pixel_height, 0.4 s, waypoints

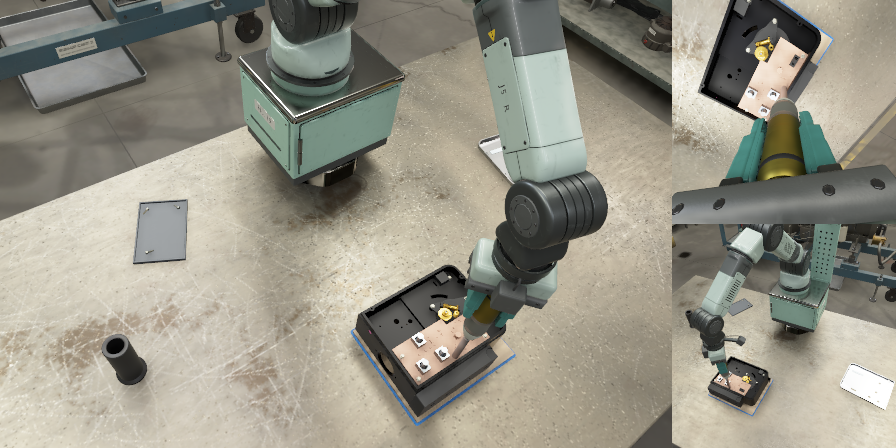R 252 603 320, 0 100 0, 96 0 -28, 33. Camera 829, 6 80 60, 100 -8 0

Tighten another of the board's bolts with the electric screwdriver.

R484310223500500500490
